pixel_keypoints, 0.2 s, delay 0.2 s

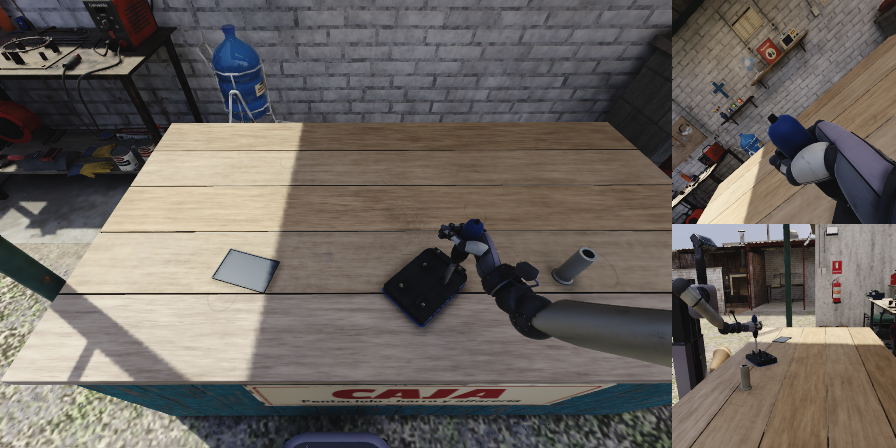R 214 11 569, -87 -40 30, 49 -61 62, 0, tips 12 40 101, 17 38 103, 4 39 102, -10 41 100. Base. Head 0 50. Camera 662, 0 -64 -77

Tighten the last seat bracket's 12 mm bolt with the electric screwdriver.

R677536513612502513615494513t512522488i498478485m500495497r500500500 B500500500
